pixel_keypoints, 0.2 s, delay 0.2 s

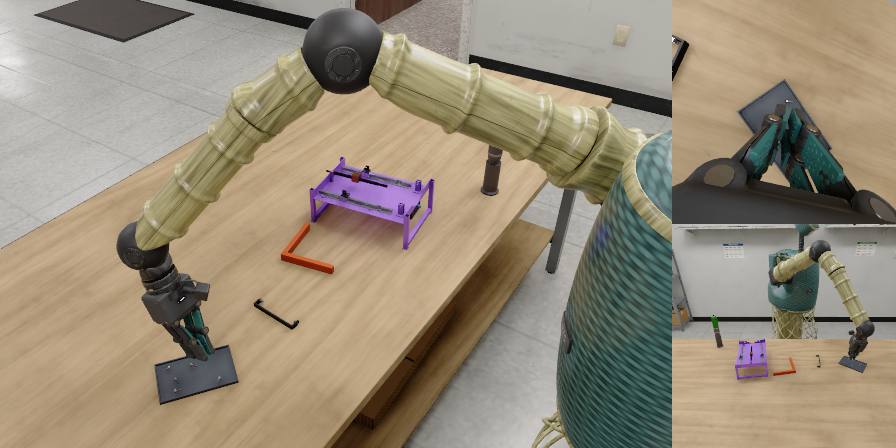R -258 232 1156, 31 85 43, -53 53 -66, 6. Base. Camera 946, -3 -79 -61

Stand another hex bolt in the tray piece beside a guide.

R357553513391626503384636506 B500500500
